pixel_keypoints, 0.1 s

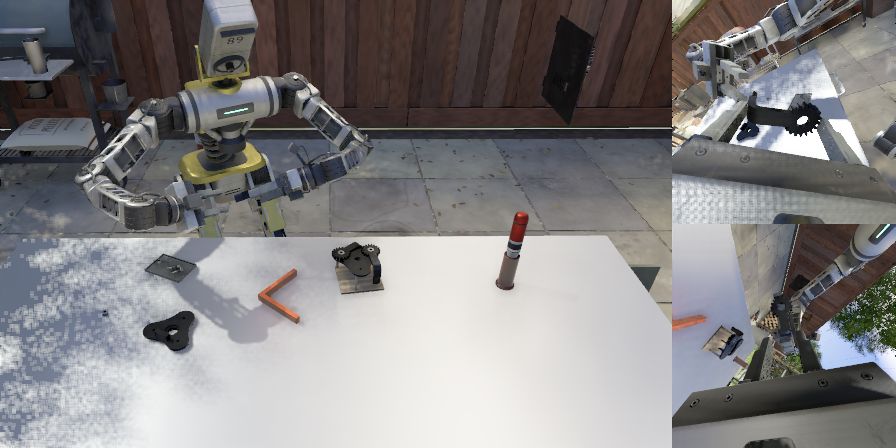R -281 -55 1274, 66 -17 73, -35 -93 9, 33. L -203 -71 1358, -94 35 -2, 1 9 100, 98. Base. Camera 1685, 1 -82 -58

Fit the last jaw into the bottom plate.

R339472496387476496380446496 L464430497423457493417449500 B500500500
